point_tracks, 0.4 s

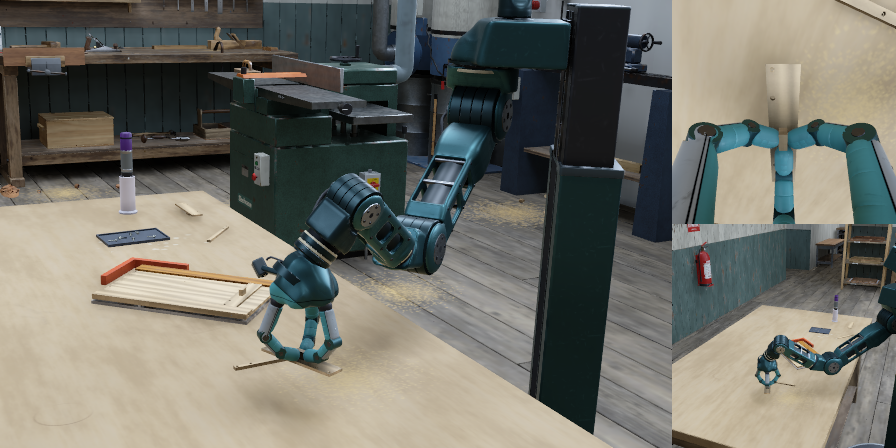R -48 197 1306, -3 97 26, 95 -6 32, 9, tips 0 -14 136, 11 6 135, -10 6 135. Base. Camera 593, 3 -97 -26
0: (303.7, 280.2, 1.275)
1: (292.7, 359.9, 1.302)
2: (311.6, 357.8, 1.311)
3: (0.000, -0.014, 0.136)
4: (0.011, 0.006, 0.135)
5: (-0.010, 0.006, 0.135)
base: (0.000, 0.000, 0.000)

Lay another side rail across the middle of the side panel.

0: (255.6, 265.9, 1.335)
1: (248.9, 341.4, 1.366)
2: (262.1, 341.0, 1.368)
3: (0.000, -0.012, 0.135)
4: (0.008, 0.004, 0.133)
5: (-0.010, 0.006, 0.136)
